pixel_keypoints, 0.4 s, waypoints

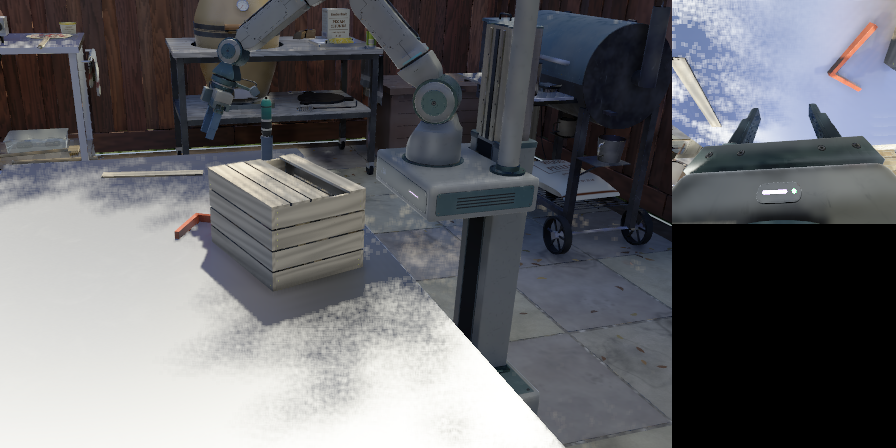R -350 -254 1831, -35 91 23, 34 35 -87, 70. Base. Camera 662, 2 -93 -37

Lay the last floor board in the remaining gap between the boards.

R378316571358365568361376570 B500500500
